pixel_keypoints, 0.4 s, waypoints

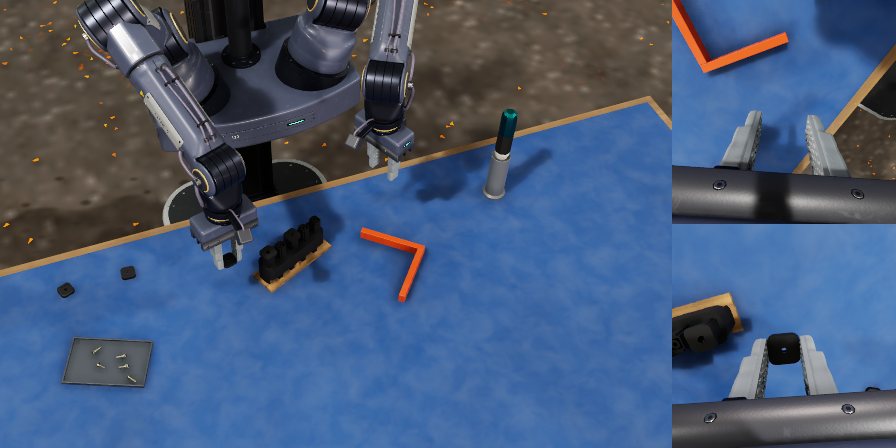R -197 61 1694, -2 67 74, -82 41 -39, 27. L 91 -110 1788, 3 61 79, -71 -55 45, 38. Base. Camera 1469, 1 -64 -77

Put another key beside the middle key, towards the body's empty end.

R407454507414518503407528507 L547349500535402500557425500 B500500500
